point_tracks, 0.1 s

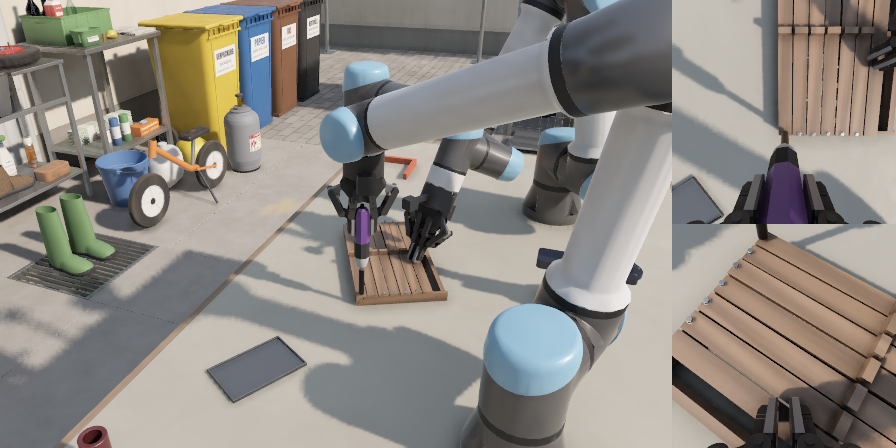R 179 58 1253, -33 92 19, -61 -36 70, 9. L 50 -2 1078, 0 88 48, 100 -4 7, 29. Camera 1454, -2 -88 -47
0: (436.0, 198.5, 1.230)
1: (420.7, 251.7, 1.243)
2: (411.5, 246.6, 1.263)
10: (362.5, 163.4, 1.021)
11: (373.7, 221.5, 1.080)
12: (348.4, 222.5, 1.076)

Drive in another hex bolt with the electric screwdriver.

0: (435.8, 202.2, 1.234)
1: (421.0, 255.4, 1.246)
2: (411.5, 250.1, 1.267)
10: (363.0, 166.7, 1.023)
11: (371.4, 224.6, 1.082)
12: (351.4, 225.3, 1.079)
